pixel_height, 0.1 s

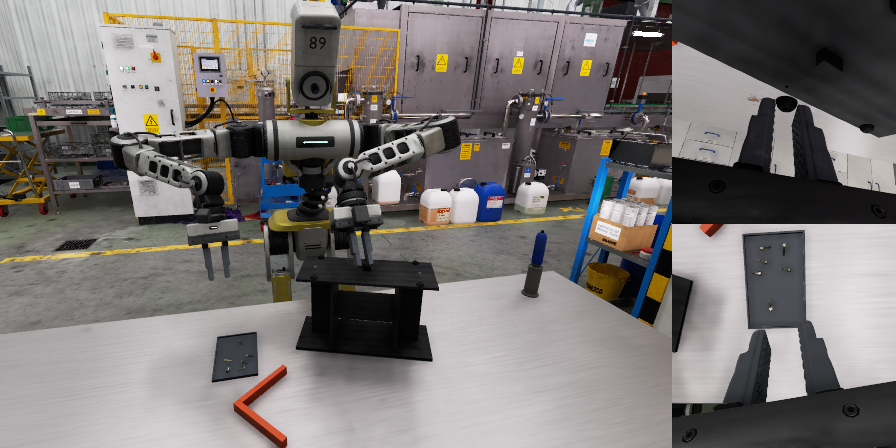R -266 386 730, 14 94 -32, -92 0 -40, 24. L 63 339 706, 17 82 -54, 96 -1 29, 16. Base. Camera 570, 0 34 94, 100 -1 0

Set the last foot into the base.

R218273184 L363260230500500500496 B500500500
